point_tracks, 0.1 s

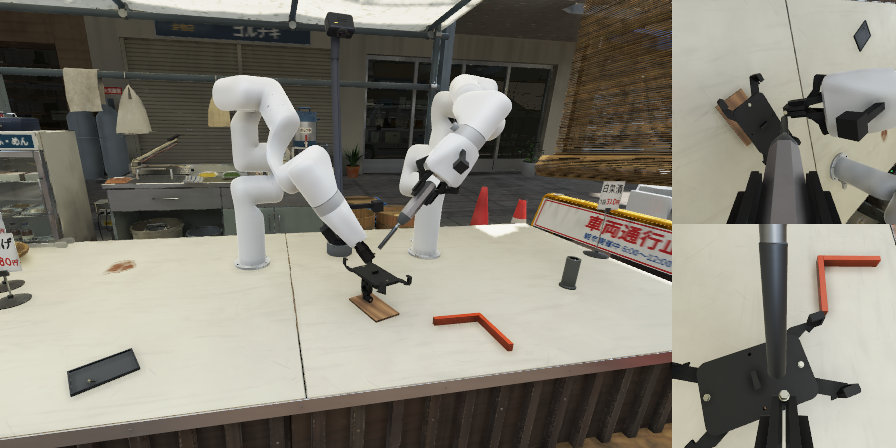R 73 72 844, 56 75 34, 18 29 -94, 2. L 221 -79 830, -61 78 12, -79 -60 -12, 30. Camera 491, 2 -96 -29
0: (337.2, 215.3, 0.804)
1: (362.6, 249.9, 0.855)
2: (364.9, 253.1, 0.834)
10: (455.6, 152.1, 0.816)
11: (416.4, 185.0, 0.827)
12: (431.7, 197.2, 0.833)

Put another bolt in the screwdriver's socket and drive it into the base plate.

0: (338.9, 215.4, 0.805)
1: (364.3, 250.1, 0.855)
2: (366.4, 253.0, 0.836)
10: (455.8, 151.8, 0.815)
11: (421.1, 188.3, 0.829)
12: (427.2, 193.2, 0.831)
